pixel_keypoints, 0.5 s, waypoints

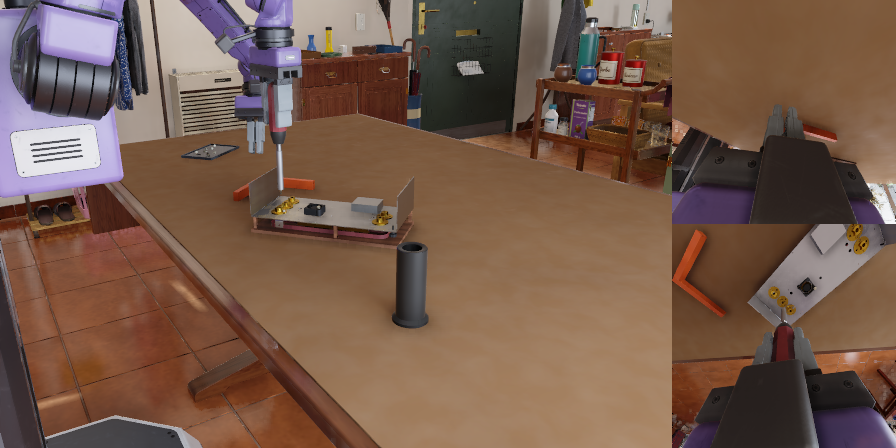R -104 -187 1065, 1 94 35, 61 27 -75, 28. L -193 -182 1447, -1 100 1, 99 1 -10, 8. Base. Camera 1155, -2 -94 -35

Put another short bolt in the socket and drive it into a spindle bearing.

R429257491431360482435362500 L390308547399378570388377574 B500500500
